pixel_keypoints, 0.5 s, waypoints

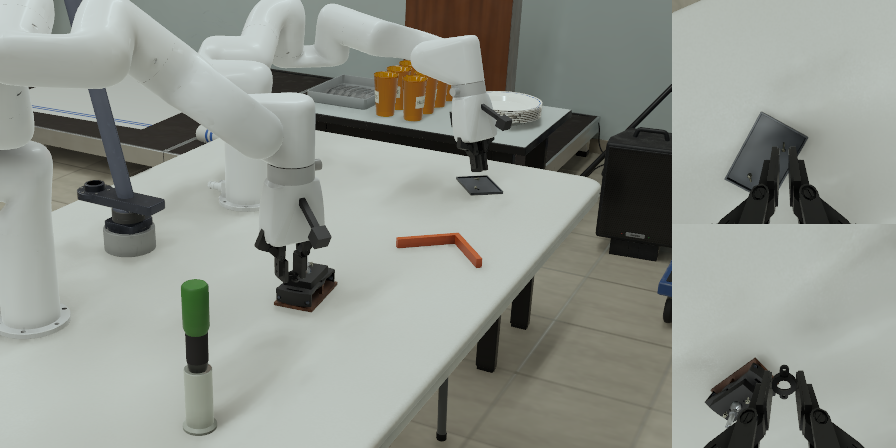R -74 65 1636, -2 92 38, -85 18 -49, 24. L 325 -145 2283, 16 97 16, -77 22 -60, 9. Camera 786, 2 -93 -37

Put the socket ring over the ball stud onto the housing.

R466408541472508533460507547 L633326500635406499646401501
